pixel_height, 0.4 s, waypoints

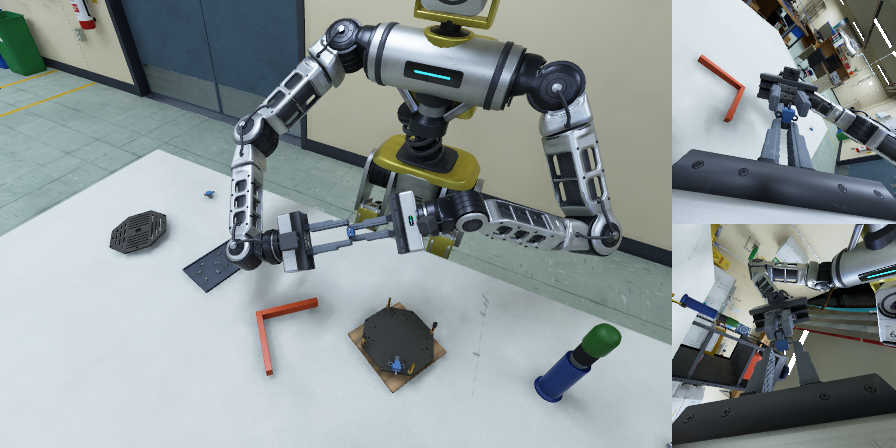R 32 459 470, 94 -34 -4, -18 -60 78, 27. L 58 475 489, -94 33 4, -18 -61 77, 11. Base. Camera 658, 3 68 73, 100 -4 0

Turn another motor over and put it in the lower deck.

R315223188500500517500 L362233185497501497489 B500500500
